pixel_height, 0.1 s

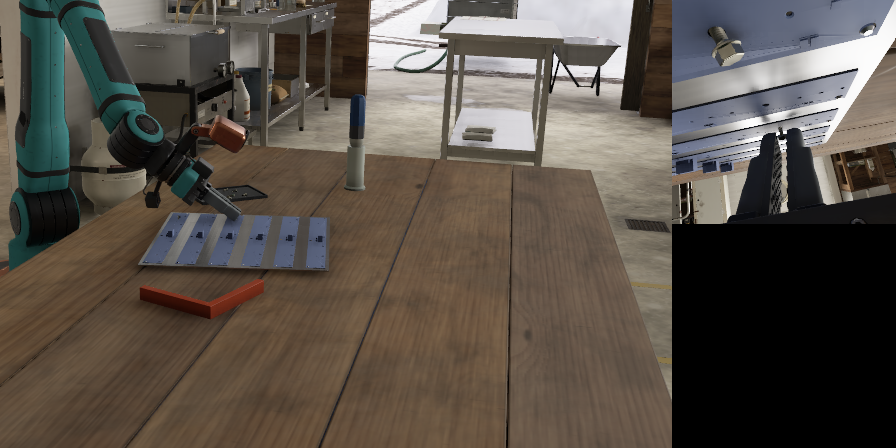R -179 476 1652, 80 60 2, -2 -1 100, 6. Base. Camera 502, 1 29 96, 100 -3 0

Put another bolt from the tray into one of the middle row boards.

R232211026500500500515 B500500500
